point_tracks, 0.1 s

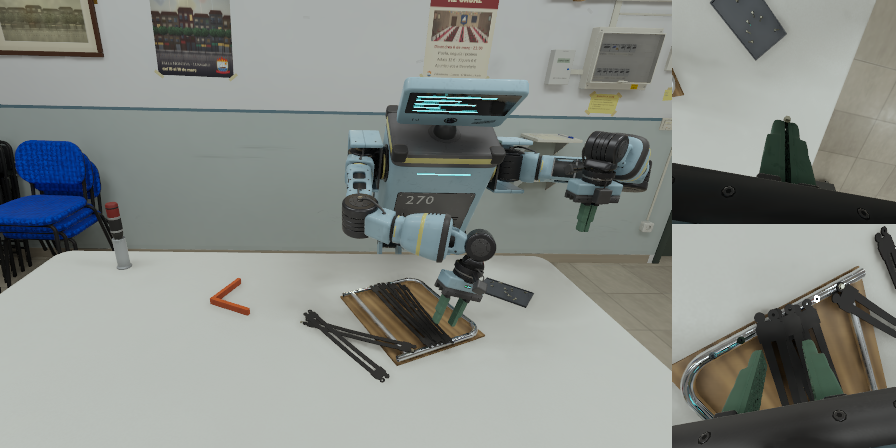R 274 239 972, -33 91 25, -91 -24 -33, 38. L 645 6 1011, -2 92 38, 100 1 3, 2. Base. Camera 654, 2 -92 -38
0: (463.7, 276.3, 0.942)
1: (453.4, 320.0, 0.981)
2: (434.5, 316.3, 0.962)
10: (594.8, 181.2, 0.965)
11: (585.9, 225.5, 1.011)
12: (577.8, 225.4, 1.011)
base: (0.000, 0.000, 0.000)

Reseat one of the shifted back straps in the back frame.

0: (461.0, 278.0, 0.959)
1: (450.5, 320.8, 0.998)
2: (432.0, 317.1, 0.979)
10: (594.8, 181.4, 0.965)
11: (585.7, 225.7, 1.011)
12: (578.2, 225.6, 1.011)
